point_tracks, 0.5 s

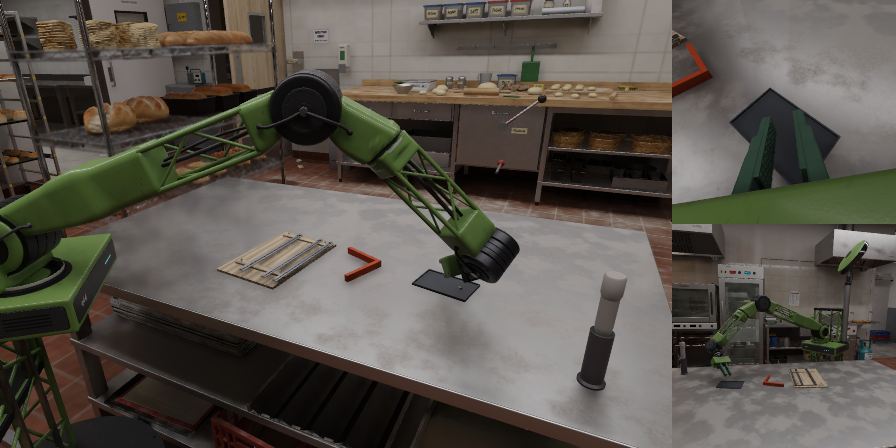R 294 110 1139, -7 20 98, 96 -24 12, 22. Base. Camera 601, -3 -93 -38
0: (467.1, 260.5, 1.022)
1: (442.7, 268.1, 1.137)
2: (457.9, 263.9, 1.141)
base: (0.000, 0.000, 0.000)

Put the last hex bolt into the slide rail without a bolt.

0: (478.2, 274.1, 1.021)
1: (453.3, 275.0, 1.139)
2: (469.4, 274.1, 1.141)
